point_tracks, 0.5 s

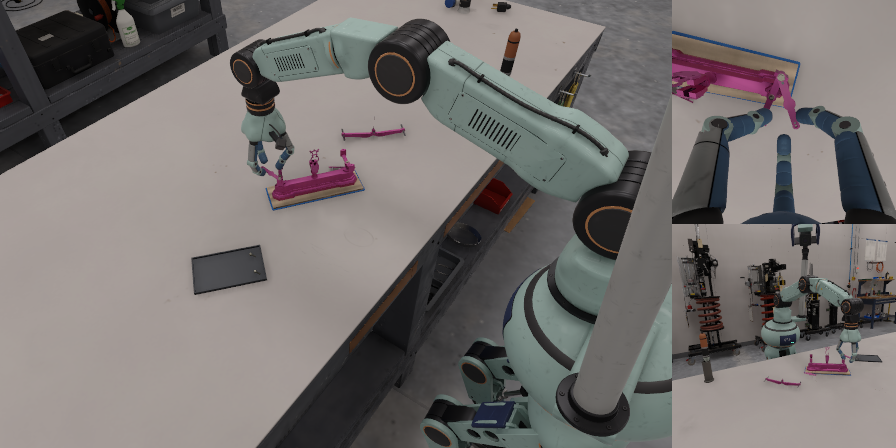R -156 -138 1165, 0 69 72, -100 0 0, 32, tips 0 -24 146, 21 12 147, -20 12 146. Base. Camera 836, -1 -69 -73
0: (261.6, 119.4, 1.078)
1: (278.4, 163.1, 1.165)
2: (255.9, 163.1, 1.165)
3: (0.000, -0.024, 0.146)
4: (0.021, 0.012, 0.147)
5: (-0.020, 0.012, 0.146)
base: (0.000, 0.000, 0.000)

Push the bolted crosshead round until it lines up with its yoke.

0: (261.8, 119.2, 1.079)
1: (277.7, 162.9, 1.165)
2: (257.0, 163.0, 1.165)
4: (0.017, 0.008, 0.145)
5: (-0.021, 0.012, 0.146)
